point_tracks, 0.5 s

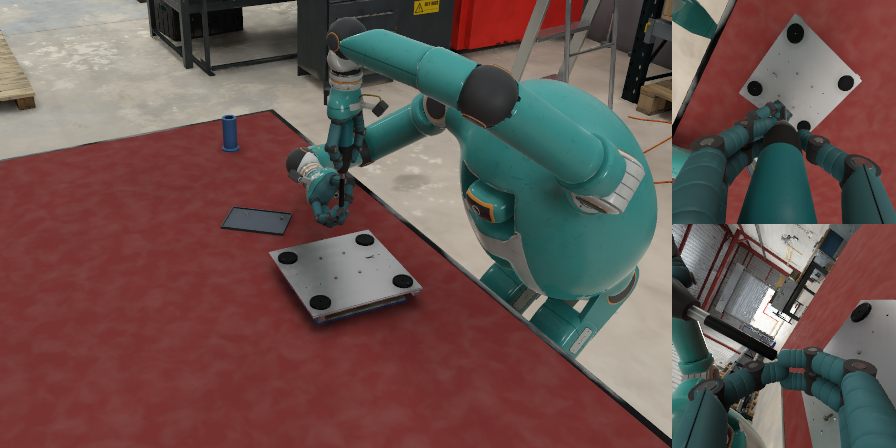R 16 -24 1518, 40 48 -78, -53 82 23, 0, tips 0 -4 129, 12 3 130, -12 3 130. L 14 -128 1453, -2 85 53, -48 46 -75, 22, tips 0 20 145, 12 -18 146, -12 -20 146. Base. Camera 913, 2 -86 -52
0: (320.1, 184.8, 1.612)
1: (345.6, 206.9, 1.515)
2: (340.3, 215.0, 1.520)
3: (0.000, -0.004, 0.129)
4: (0.012, 0.003, 0.130)
5: (-0.012, 0.003, 0.130)
10: (344.2, 98.0, 1.389)
11: (337.2, 160.7, 1.437)
12: (347.4, 152.2, 1.468)
13: (0.000, 0.020, 0.145)
14: (0.012, -0.018, 0.146)
15: (-0.012, -0.020, 0.146)
base: (0.000, 0.000, 0.000)

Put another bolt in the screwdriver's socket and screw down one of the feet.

0: (320.7, 184.9, 1.612)
1: (346.2, 207.0, 1.516)
2: (340.9, 215.2, 1.520)
3: (0.000, 0.000, 0.127)
4: (0.012, 0.000, 0.128)
5: (-0.012, -0.001, 0.128)
10: (344.4, 97.2, 1.388)
11: (339.0, 158.3, 1.442)
12: (345.6, 152.9, 1.462)
13: (0.000, -0.013, 0.127)
14: (0.012, 0.004, 0.137)
15: (-0.012, 0.008, 0.132)
